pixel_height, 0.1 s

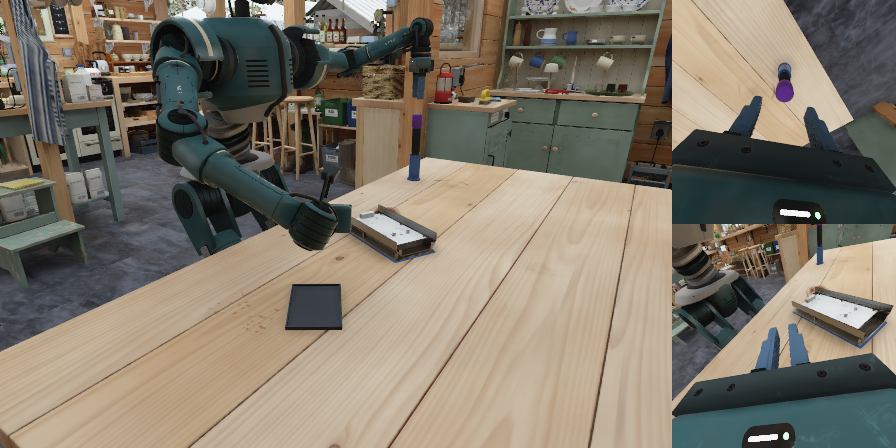R -22 302 849, 7 23 97, 100 0 -7, 14. L 279 138 1576, 0 100 0, -7 1 100, 60. Base. Camera 436, 0 36 93, 100 0 0

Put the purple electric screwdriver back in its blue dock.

done
